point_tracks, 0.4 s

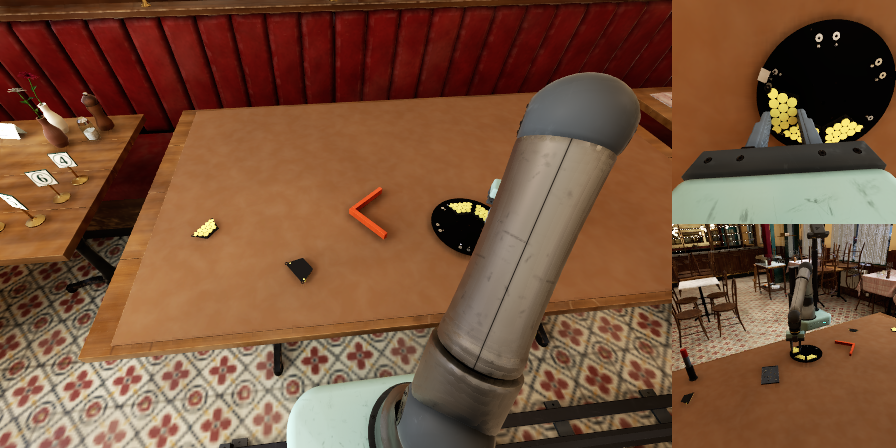R 431 -3 798, 0 64 77, -91 -32 26, 37. Base. Camera 652, 0 -64 -77
0: (518.2, 189.0, 0.706)
1: (508.6, 225.3, 0.790)
2: (485.8, 218.5, 0.806)
base: (0.000, 0.000, 0.000)

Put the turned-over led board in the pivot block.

0: (518.4, 191.3, 0.710)
1: (506.4, 226.6, 0.797)
2: (485.2, 219.9, 0.809)
